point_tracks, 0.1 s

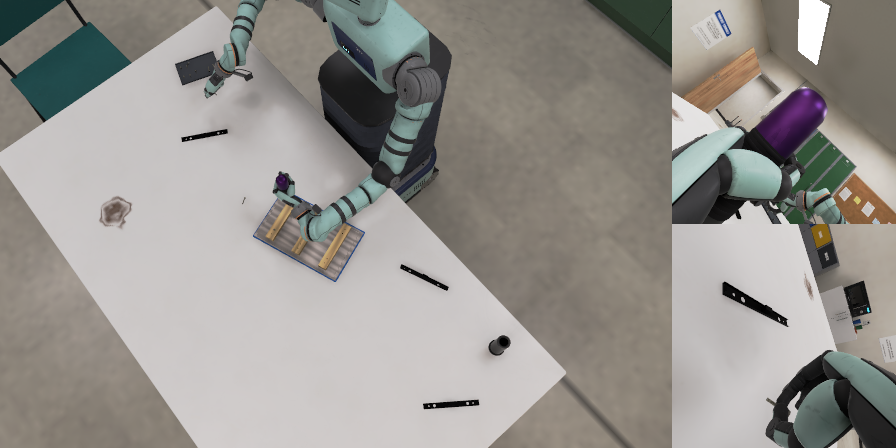R -433 -466 2178, -23 9 97, -70 68 -23, 0, tips 15 34 90, 16 44 92, 6 37 58. L -158 -163 1887, 1 -99 11, 99 3 12, 0, tips 31 -52 87, 16 -28 63, 4 -27 62. Base. Camera 1909, -5 -34 -94
0: (213.7, 80.3, 2.062)
1: (214.3, 89.3, 2.180)
2: (210.1, 92.9, 2.176)
3: (0.015, 0.034, 0.090)
4: (0.016, 0.044, 0.092)
5: (0.006, 0.037, 0.058)
10: (282.6, 208.8, 1.874)
11: (286.7, 170.0, 1.888)
12: (280.1, 169.7, 1.885)
13: (0.031, -0.052, 0.087)
14: (0.016, -0.028, 0.063)
15: (0.004, -0.027, 0.062)
base: (0.000, 0.000, 0.000)

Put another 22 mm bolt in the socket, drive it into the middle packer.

0: (222.9, 91.2, 2.038)
1: (218.8, 98.3, 2.153)
2: (215.0, 102.3, 2.147)
4: (0.016, 0.043, 0.091)
10: (280.4, 206.0, 1.855)
11: (284.6, 166.8, 1.869)
12: (278.0, 166.6, 1.867)
13: (0.028, -0.063, 0.080)
14: (0.017, -0.038, 0.041)
15: (0.004, -0.038, 0.048)
